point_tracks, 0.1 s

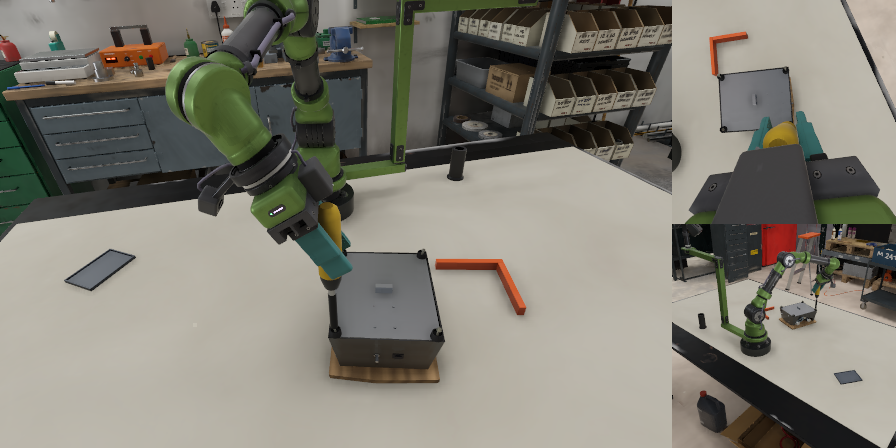R 1 36 442, 54 70 47, 1 55 -83, 35. Camera 505, -4 -83 -56
0: (274.1, 177.1, 0.385)
1: (335.4, 239.4, 0.464)
2: (336.1, 268.0, 0.419)

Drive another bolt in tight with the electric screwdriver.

0: (274.0, 177.0, 0.385)
1: (335.5, 247.8, 0.450)
2: (335.7, 258.2, 0.433)
